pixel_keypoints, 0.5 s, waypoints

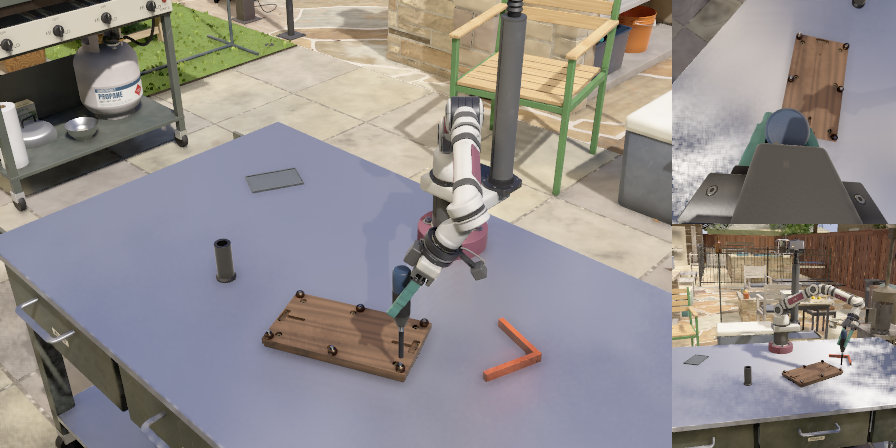R 112 146 1527, -45 68 58, 29 -51 81, 34. Camera 1114, -3 -85 -52

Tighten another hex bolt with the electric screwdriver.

R592557505558626513560617494
